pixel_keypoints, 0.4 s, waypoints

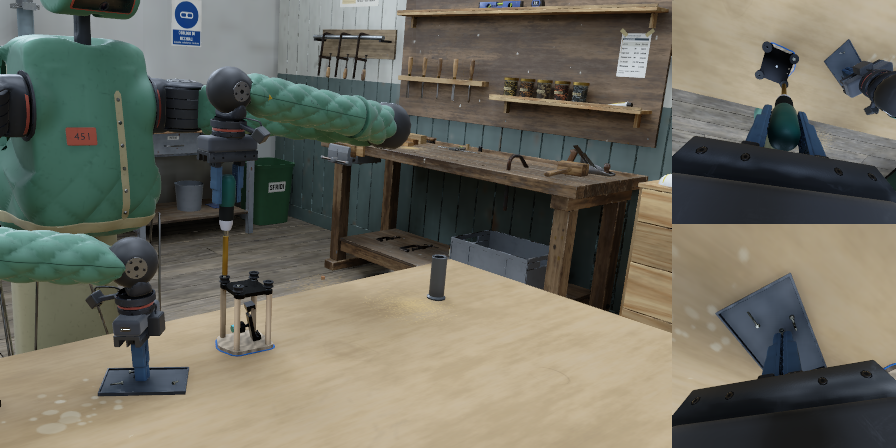R -350 269 1215, 2 97 23, 7 -23 97, 2. L -217 -54 1332, -6 97 24, -74 11 -66, 34. Camera 1344, 5 -97 -24

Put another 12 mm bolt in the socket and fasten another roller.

R299606492307701499311695494 L392367500381459502400456497
